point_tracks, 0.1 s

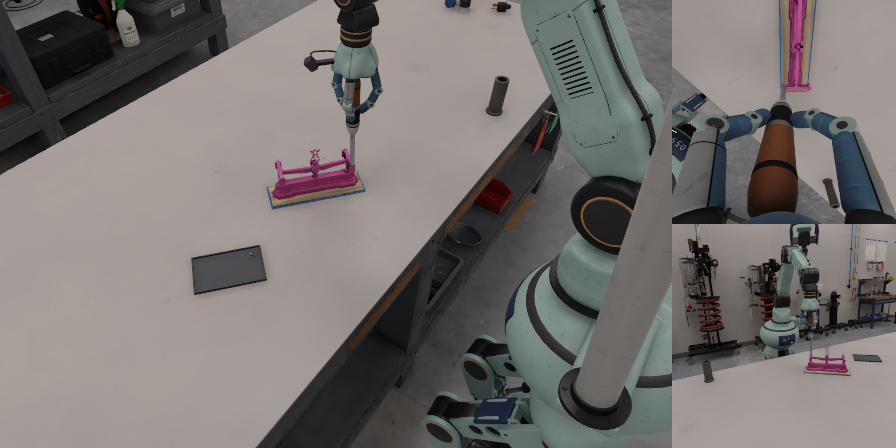R 38 -242 1066, 0 71 70, 26 -68 69, 22, tips 0 -25 144, 15 7 142, -14 7 142. Base. Camera 836, -1 -69 -73
0: (354.4, 54.7, 0.981)
1: (350.4, 113.7, 1.051)
2: (355.2, 103.2, 1.080)
3: (0.000, -0.025, 0.144)
4: (0.015, 0.007, 0.142)
5: (-0.014, 0.007, 0.142)
base: (0.000, 0.000, 0.000)

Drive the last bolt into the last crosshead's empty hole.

0: (354.5, 54.1, 0.980)
1: (351.4, 111.4, 1.055)
2: (354.4, 104.6, 1.074)
3: (0.000, 0.003, 0.129)
4: (-0.006, -0.008, 0.126)
5: (0.007, -0.011, 0.124)
